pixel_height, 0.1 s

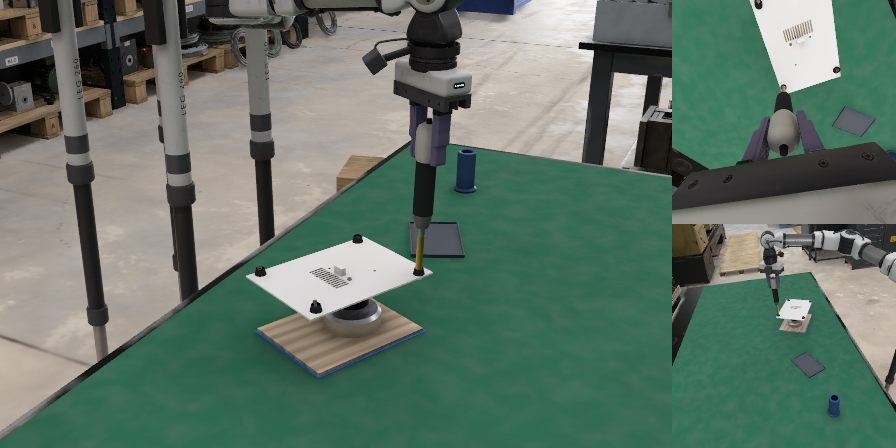R 124 386 1123, -2 100 -1, -53 0 85, 35. Base. Camera 670, 0 40 92, 100 1 0

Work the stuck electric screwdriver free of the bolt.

R428152284499500499490 B500500500
